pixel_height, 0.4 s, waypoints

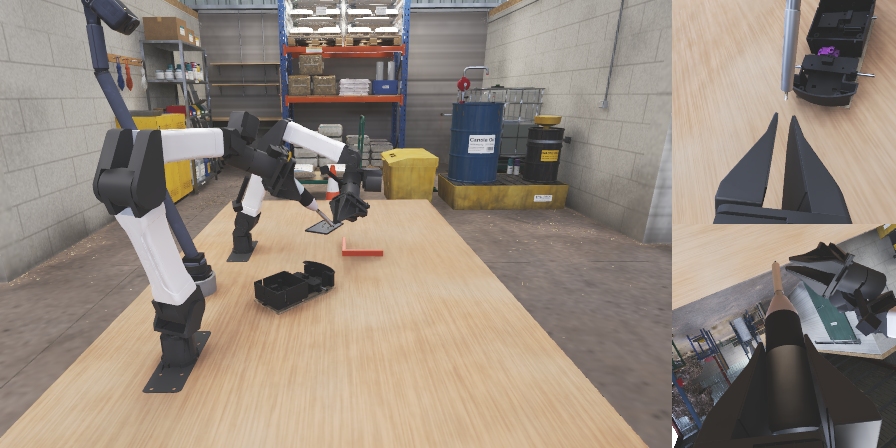R -106 239 1026, 80 41 43, -34 -28 90, 36. L 1 333 1122, -9 60 -80, -73 50 46, 12. Camera 498, 0 30 96, 100 1 0

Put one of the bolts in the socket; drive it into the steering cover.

R292196256487490505490 L336218165500500500500
